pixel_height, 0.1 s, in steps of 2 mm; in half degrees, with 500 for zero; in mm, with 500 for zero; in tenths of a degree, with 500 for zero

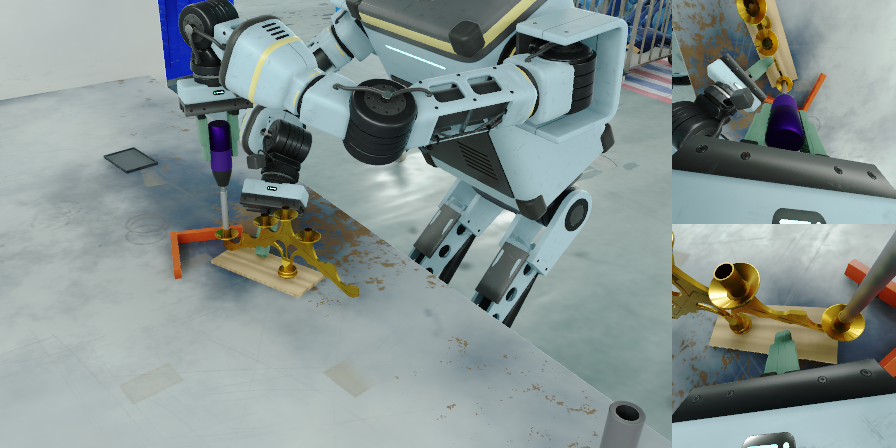R -126 661 1108, -19 69 -70, -96 1 27, 0. L -191 480 1127, 1 100 -1, -92 0 -39, 36. Base. Camera 1442, 0 48 88, 100 -1 0

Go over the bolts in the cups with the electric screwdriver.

R261252387502500499501 L218139491500500500465 B500500500
